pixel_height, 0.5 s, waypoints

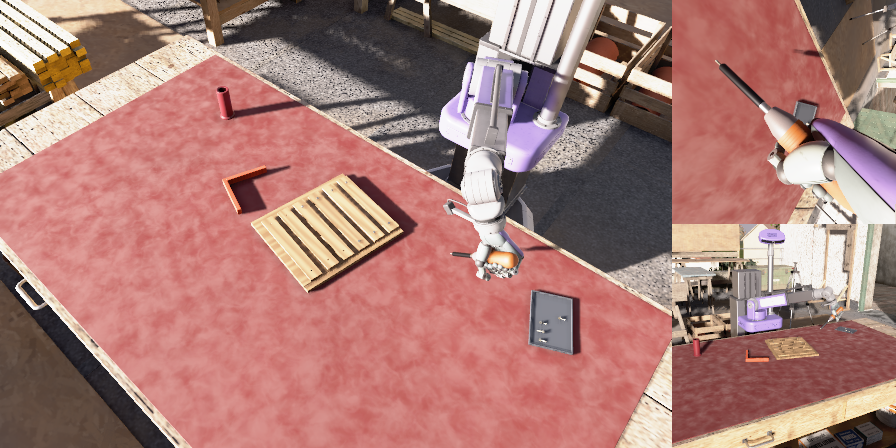R 329 966 616, -21 66 -72, 80 54 27, 0, tips 36 65 102, 19 32 74, 5 29 74, -8 26 69, -20 27 68. Base. Camera 1092, 0 77 63, 100 0 0

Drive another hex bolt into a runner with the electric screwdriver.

R435268148484535500500t498503498i501500490m501500498r500503484l503500484 B500500500
